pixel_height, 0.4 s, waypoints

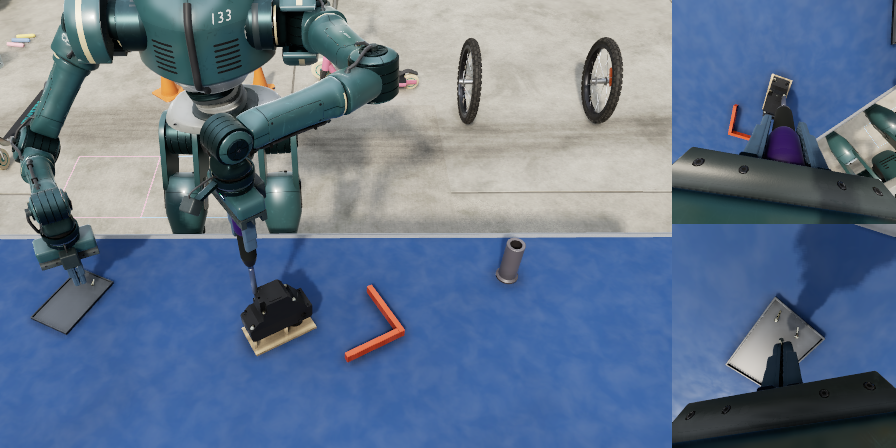R -553 993 803, -5 100 -3, 89 5 46, 2. L -164 755 702, 1 100 0, -57 1 82, 35. Base. Camera 1035, -1 72 69, 100 1 0

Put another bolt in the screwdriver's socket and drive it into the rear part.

R078274052503502499498 L240231287500501500465
